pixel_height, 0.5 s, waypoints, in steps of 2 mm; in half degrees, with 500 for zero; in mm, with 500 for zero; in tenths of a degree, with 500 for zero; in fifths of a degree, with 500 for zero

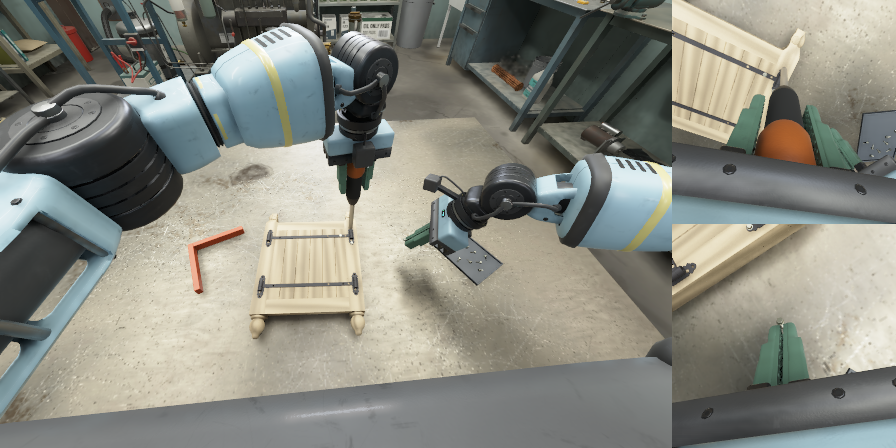R 169 445 300, -49 87 12, 28 2 96, 2. L 36 333 362, 0 100 0, 97 0 24, 37. Base. Head -5 52. Camera 1272, 0 79 62, 100 0 0

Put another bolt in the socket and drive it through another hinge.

R370241419517500557498 L352187465500501500463 B500500500
